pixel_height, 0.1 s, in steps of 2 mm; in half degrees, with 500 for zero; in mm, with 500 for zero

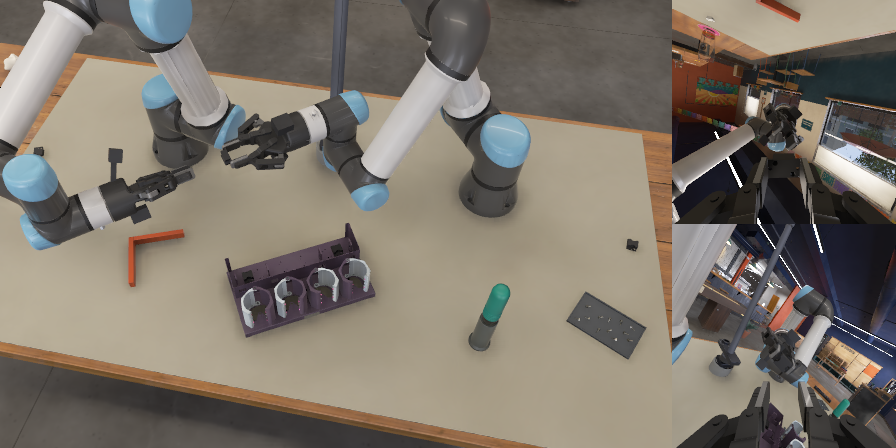R -305 929 792, 88 0 48, 39 -58 -72, 30. L -197 931 854, -87 -1 -49, 48 22 -85, 33. Camera 2011, 0 81 59, 100 0 0

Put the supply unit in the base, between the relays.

R183173541468500482500 L235153540523501513490
